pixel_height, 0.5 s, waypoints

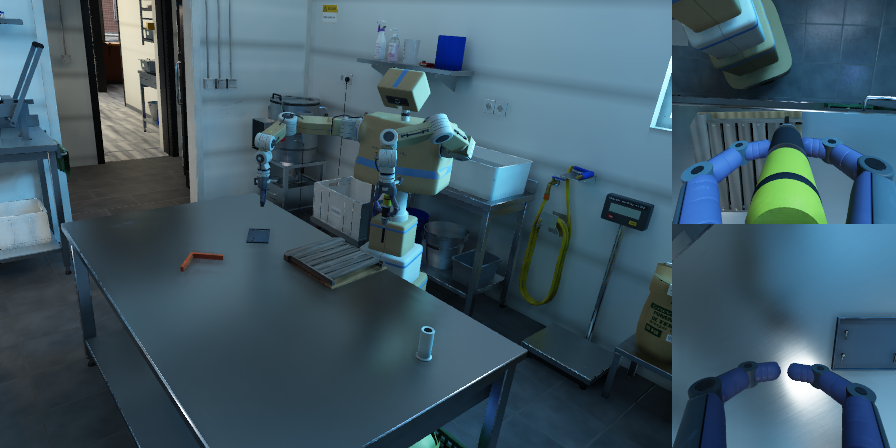R -288 806 2200, 1 100 0, 3 0 -100, 6, tips 0 -11 130, 0 11 131. L 242 675 1831, 8 99 11, 68 3 -73, 23, tips 0 22 130, 0 -18 129. Base. Camera 894, 3 37 93, 100 -7 0

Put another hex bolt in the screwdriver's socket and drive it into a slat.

R262205090500500500499t500500500i500500500 L385214220501500500485t500481489i500528479 B518518582
